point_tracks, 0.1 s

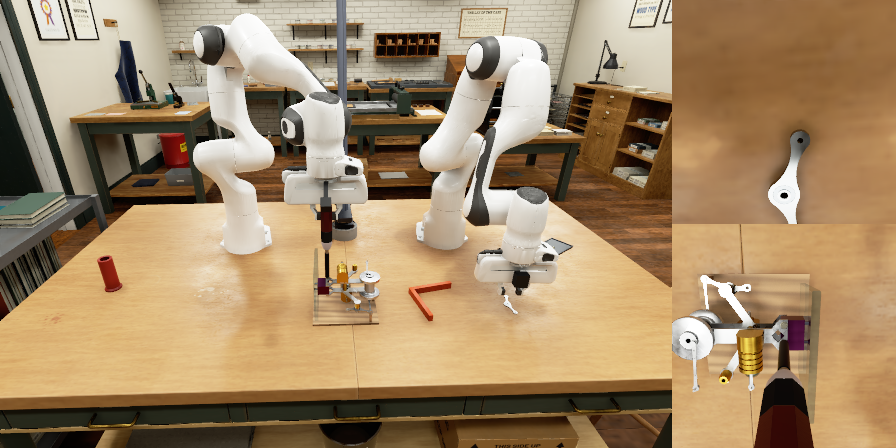R -24 -23 954, 0 90 43, -100 1 -2, 28. L 475 181 1046, 1 90 43, 100 1 -5, 34. Camera 674, -1 -90 -43
0: (324.6, 167.2, 0.902)
1: (335.1, 213.7, 0.954)
2: (315.6, 214.0, 0.953)
10: (518.1, 251.1, 0.994)
11: (519.7, 289.6, 1.045)
12: (499.5, 289.3, 1.047)

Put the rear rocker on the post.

0: (324.6, 165.4, 0.908)
1: (329.3, 211.7, 0.960)
2: (321.3, 211.8, 0.960)
10: (518.0, 251.1, 0.994)
11: (519.7, 289.6, 1.044)
12: (499.5, 289.2, 1.047)
